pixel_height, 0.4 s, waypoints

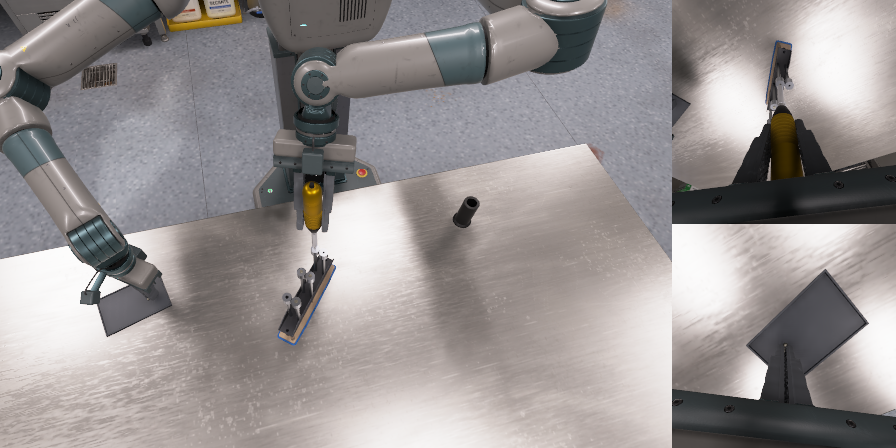R -402 907 333, 0 100 0, -93 0 37, 2. L -23 640 372, -3 91 -41, 100 0 -9, 33. Camera 922, 2 87 50, 100 -3 0

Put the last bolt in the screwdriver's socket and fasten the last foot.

R150292015500500500498 L312222279500500500467
